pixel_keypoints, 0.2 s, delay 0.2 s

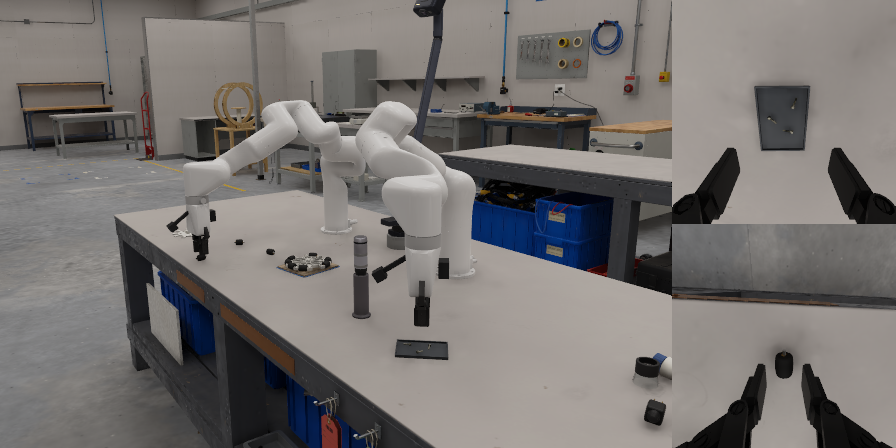R -456 75 1990, 2 97 24, -59 -18 79, 38. L 187 190 1281, 3 97 25, 16 -25 95, 88. Camera 1344, -2 -97 -24

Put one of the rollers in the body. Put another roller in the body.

R362487502367540503362536499 L585550500
